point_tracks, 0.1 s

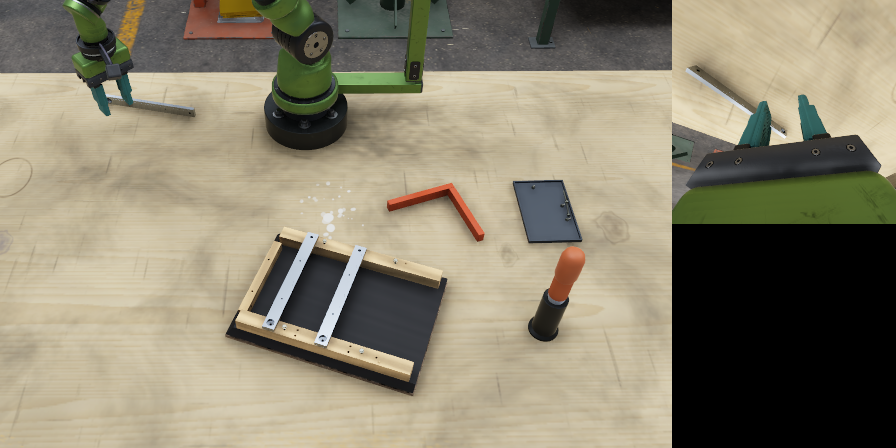R -438 -242 1395, 0 64 76, -75 51 -42, 40. Camera 983, 0 -64 -77
0: (98.6, 50.9, 1.303)
1: (127.6, 94.7, 1.408)
2: (100.9, 107.8, 1.382)

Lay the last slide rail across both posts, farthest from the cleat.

0: (98.9, 50.3, 1.306)
1: (127.9, 94.0, 1.411)
2: (101.2, 106.9, 1.386)
